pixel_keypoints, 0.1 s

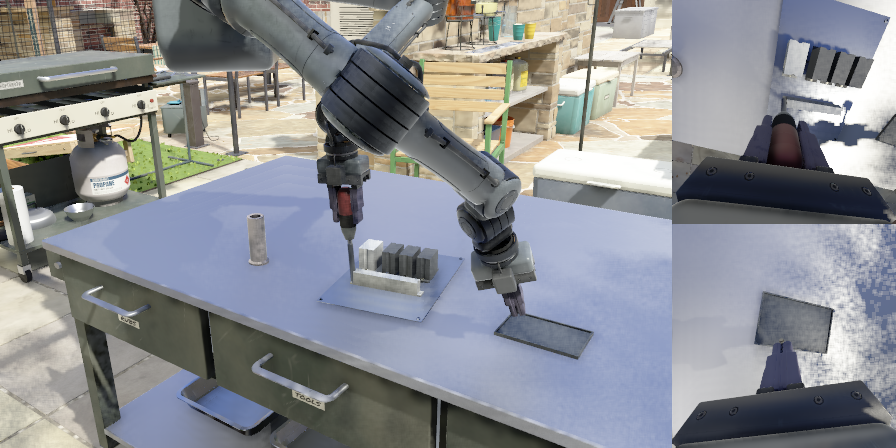R 311 140 1086, 39 75 54, 91 -21 -36, 2. L 24 -17 1284, 10 94 34, 90 7 -44, 34. Base. Camera 601, -3 -93 -36

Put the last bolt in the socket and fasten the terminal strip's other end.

R627561494651616503661614503 L505403501518488506504487498 B500500500
